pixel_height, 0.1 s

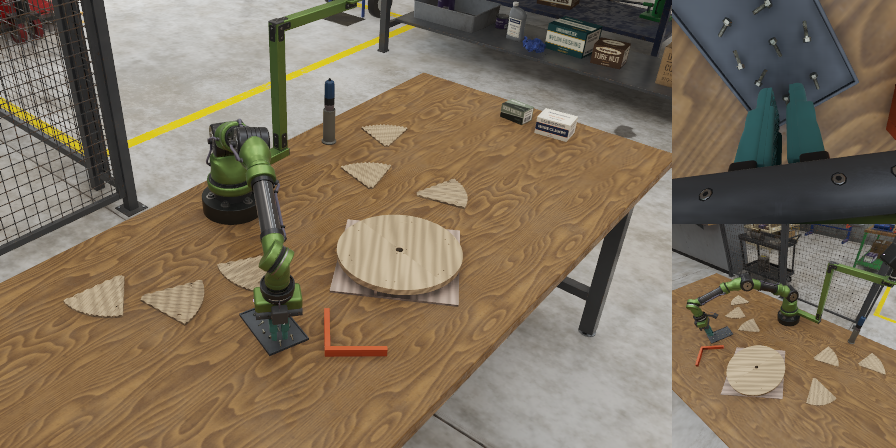R -104 1045 1110, -1 99 14, 99 -1 16, 12. Camera 1079, 1 57 82, 100 -2 0

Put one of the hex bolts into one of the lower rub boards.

R278332025500499500500
